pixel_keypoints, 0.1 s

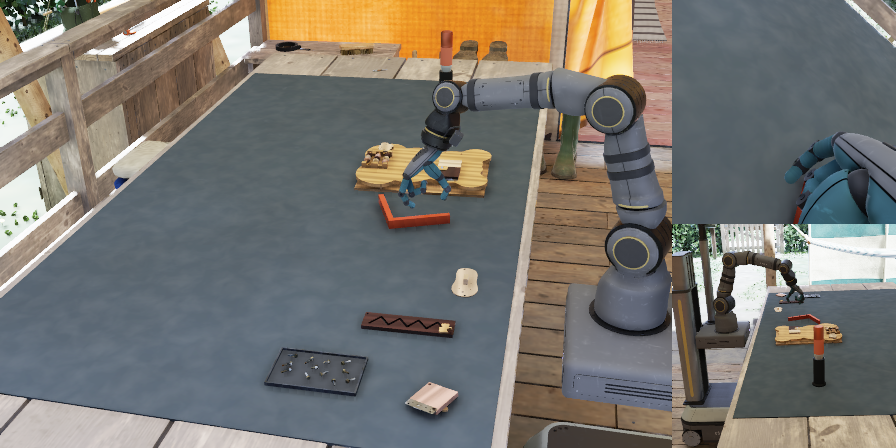R 186 -45 1706, 32 91 27, -94 26 24, 35, tips 13 6 98, 13 72 98, 5 37 62. Base. Camera 831, -4 -89 -46

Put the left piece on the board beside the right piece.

R560404473598477469570494472t500498499i499503500m500500500 B500500500
